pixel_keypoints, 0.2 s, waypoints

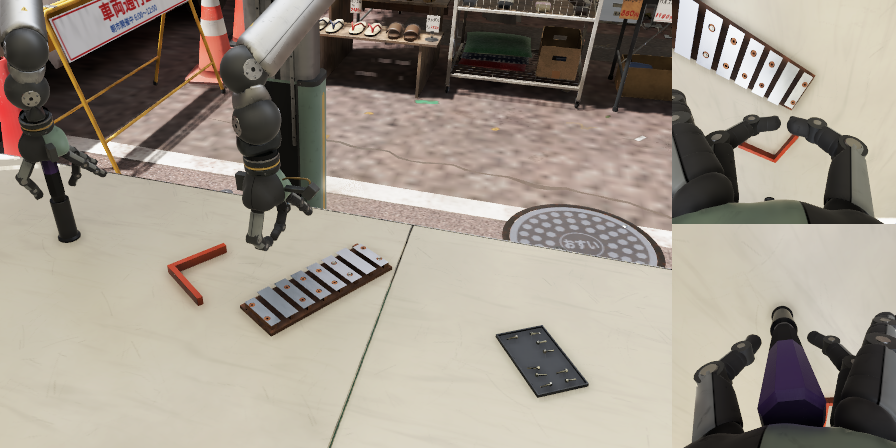R -594 -81 1328, -8 73 68, 76 -40 52, 54, tips 0 -36 145, 23 97 134, 0 35 147, -23 96 135. L -114 32 1119, 5 84 54, -41 51 -76, 6, tips 0 12 129, 23 -102 129, 0 -11 131, -23 -101 131. Base. Camera 808, 1 -83 -56

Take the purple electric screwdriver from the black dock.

R207372500202452499238431501t500498500i500503497m500501500r500504496 L428437500431532498440519502t500500500m500500500r500498499 B500500500
